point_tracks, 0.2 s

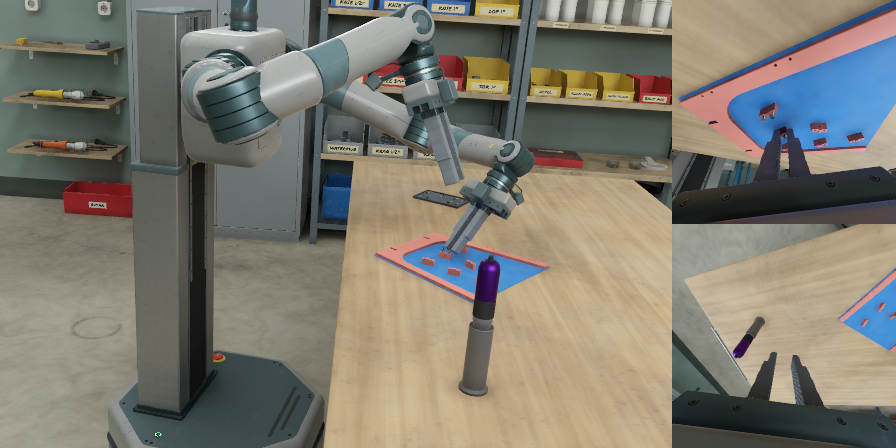R 201 -82 1254, 31 95 9, 40 -22 89, 27. L 278 53 1734, -58 81 -7, 60 37 -71, 12. Base. Camera 632, 6 -94 -33
0: (431.6, 107.3, 1.243)
1: (449.0, 177.0, 1.233)
2: (456.0, 172.6, 1.275)
10: (481.7, 204.5, 1.742)
11: (457.6, 248.2, 1.722)
12: (448.0, 242.9, 1.745)
base: (0.000, 0.000, 0.000)

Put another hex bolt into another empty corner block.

10: (481.6, 202.9, 1.741)
11: (457.6, 246.6, 1.721)
12: (448.0, 241.3, 1.744)
base: (0.000, 0.000, 0.001)
